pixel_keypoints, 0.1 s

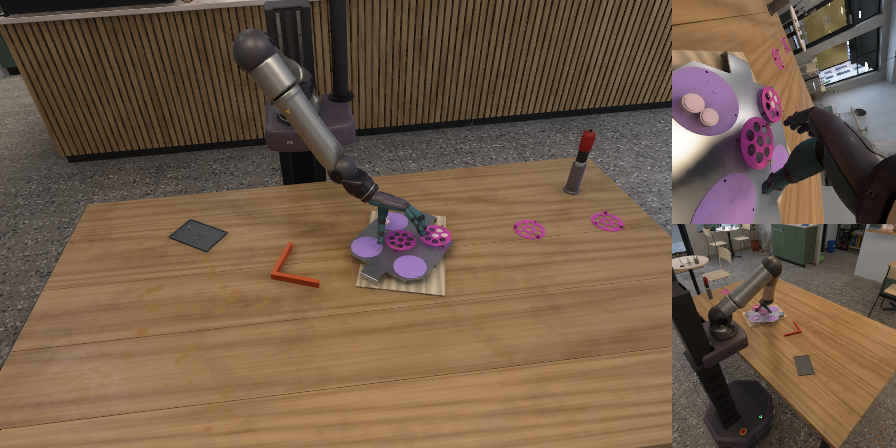R 172 30 1244, 22 95 20, 97 -22 -6, 96, tips 15 -8 124, 21 102 125, 4 103 125, -12 103 122, -27 99 105. Base. Camera 877, -4 -78 -62

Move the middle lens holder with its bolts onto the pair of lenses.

R559449488544515508584509499t500500500i500499500m500498500r500499500l499502499
